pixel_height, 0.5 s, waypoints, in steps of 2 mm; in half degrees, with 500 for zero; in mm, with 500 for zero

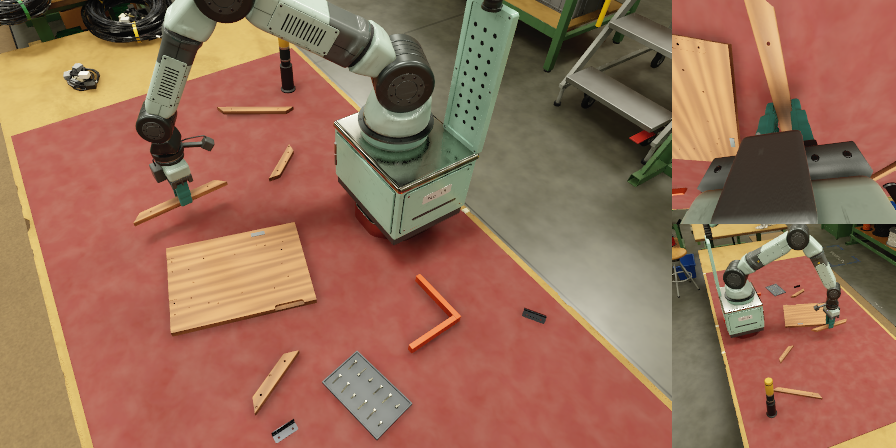R -374 847 825, -1 100 0, -57 0 82, 22. Camera 1690, -1 76 65, 100 1 0

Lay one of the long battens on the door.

R223251419500528500478
